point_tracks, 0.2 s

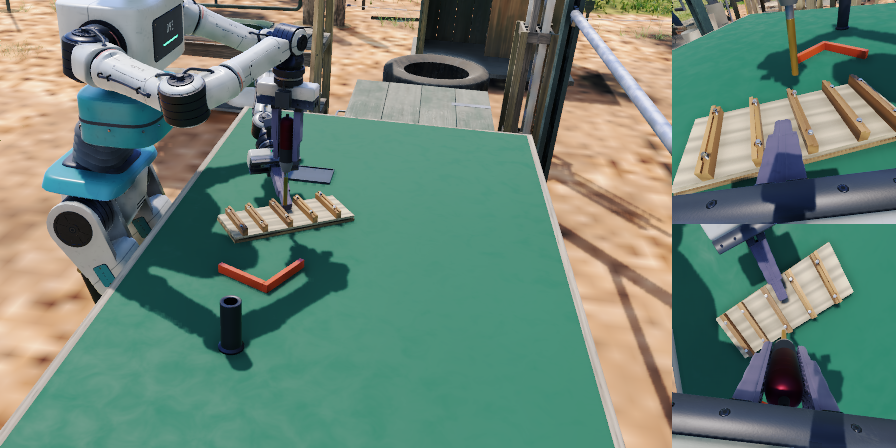R -112 -160 1645, -6 88 48, 97 16 -18, 33. L -121 -50 1793, 28 81 -52, -94 11 -32, 0. Base. Camera 1598, 6 -88 -47
0: (286.8, 101.9, 1.588)
1: (274.3, 150.9, 1.650)
2: (296.7, 154.3, 1.640)
10: (274.6, 165.5, 1.856)
11: (282.0, 203.1, 1.790)
12: (289.8, 202.3, 1.797)
base: (0.000, 0.000, 0.000)

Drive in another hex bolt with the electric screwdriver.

0: (288.0, 101.6, 1.588)
1: (282.4, 151.7, 1.647)
2: (290.9, 153.0, 1.643)
10: (274.4, 168.2, 1.861)
11: (281.5, 206.5, 1.797)
12: (289.2, 205.7, 1.804)
